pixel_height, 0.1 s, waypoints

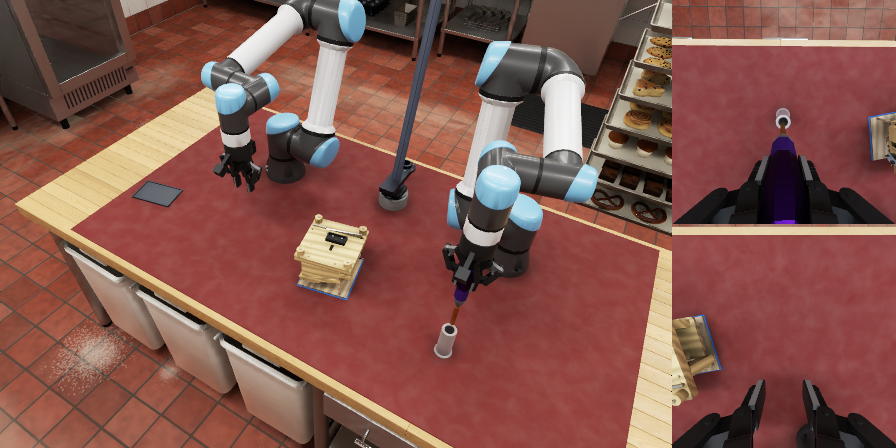R -253 903 1100, 1 100 1, -86 0 52, 40. L 305 846 697, -2 100 0, -86 -2 52, 30. Camera 1143, 1 70 72, 100 -2 0

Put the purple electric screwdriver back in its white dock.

R243181239499501500500 L465279297501500500490
